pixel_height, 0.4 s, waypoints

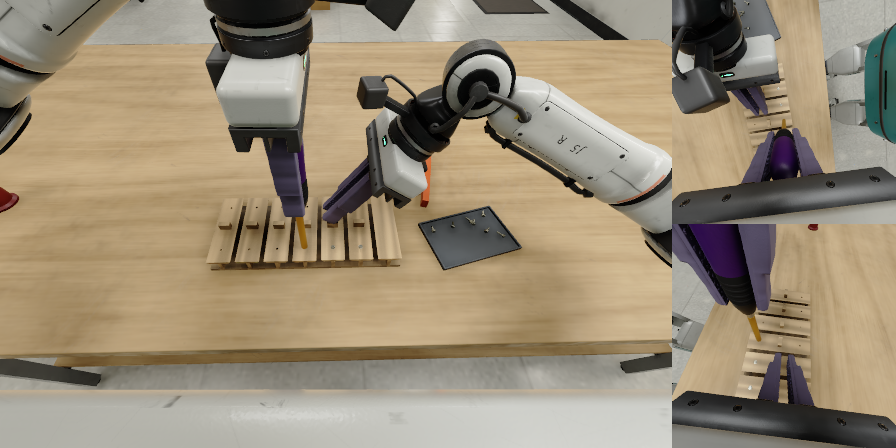R -6 354 276, -57 82 0, 0 0 100, 11. L -49 248 220, -1 100 1, 0 1 -100, 31. Base. Camera 410, 0 82 58, 100 0 0

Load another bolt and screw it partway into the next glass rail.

R332210056500500500500 L295195156500500500469 B499500500
